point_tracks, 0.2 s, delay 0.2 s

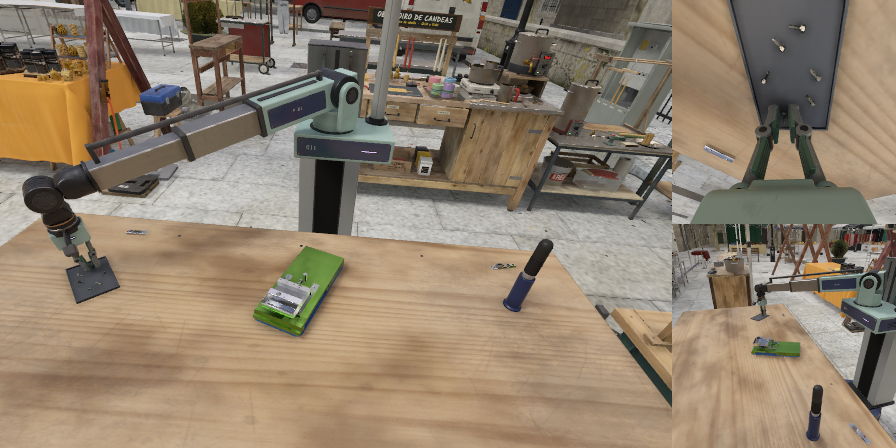R -670 108 924, 2 77 64, -79 40 -46, 11. Base. Camera 686, 8 -82 -57
0: (66.6, 229.0, 0.848)
1: (96.0, 259.9, 0.932)
2: (83.0, 265.1, 0.917)
base: (0.000, 0.000, 0.000)

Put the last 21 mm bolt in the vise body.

0: (65.2, 226.2, 0.830)
1: (94.0, 255.7, 0.919)
2: (80.8, 260.9, 0.904)
